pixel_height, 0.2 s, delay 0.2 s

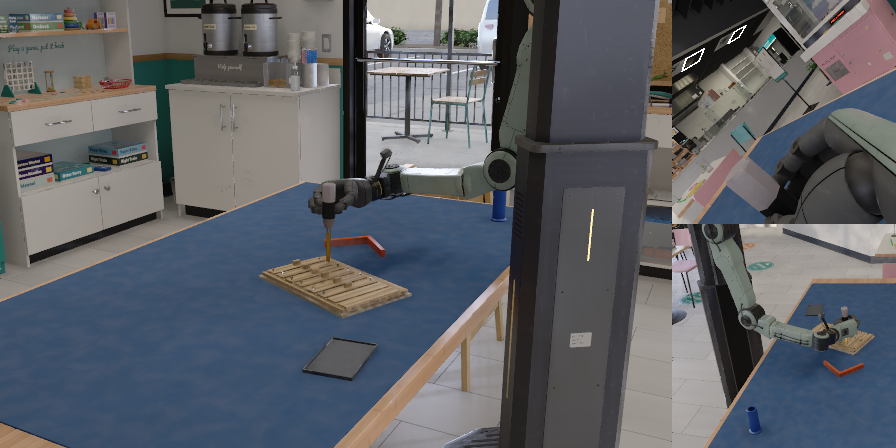R -19 474 1777, -23 17 -96, -97 0 24, 23, tips 19 35 148, 30 77 150, 9 77 149, -14 52 67. Base. Camera 637, 0 28 96, 100 1 0

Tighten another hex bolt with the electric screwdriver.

R329207159500500499485t505540483i498480493m499481491r500500500 B500500500
